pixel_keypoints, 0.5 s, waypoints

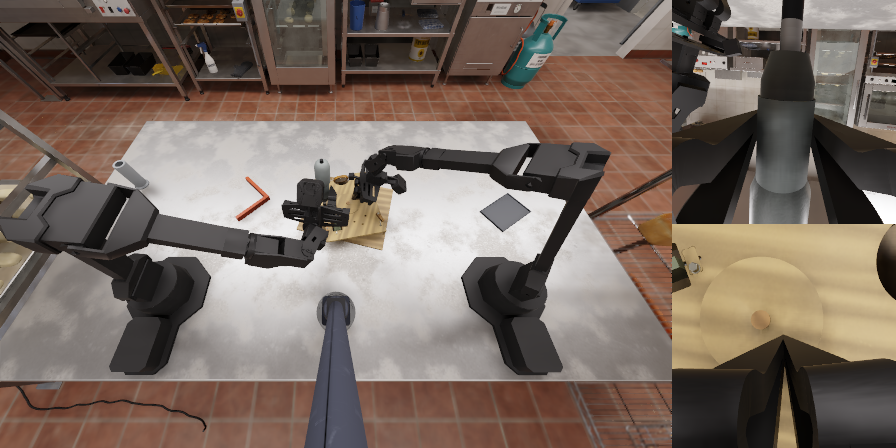R 63 -87 743, -34 44 83, 9 -86 50, 0. L -30 -92 565, 17 -75 64, -99 -14 9, 29. Head 0 60. Camera 1412, 0 -50 -87

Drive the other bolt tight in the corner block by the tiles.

R535426500518463500518456500 L476497500480442499495446501
